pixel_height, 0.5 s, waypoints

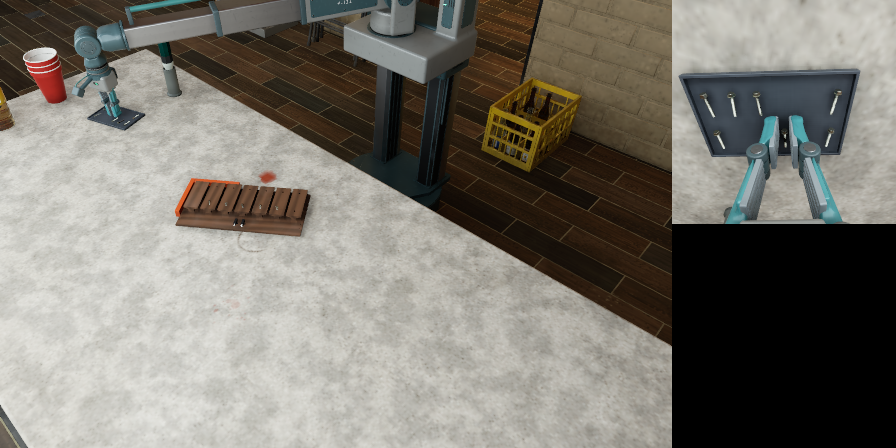R -692 917 1509, 3 100 5, -91 1 42, 10. Base. Camera 936, 0 68 73, 100 0 0

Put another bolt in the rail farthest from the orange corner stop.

R113110019500500500490
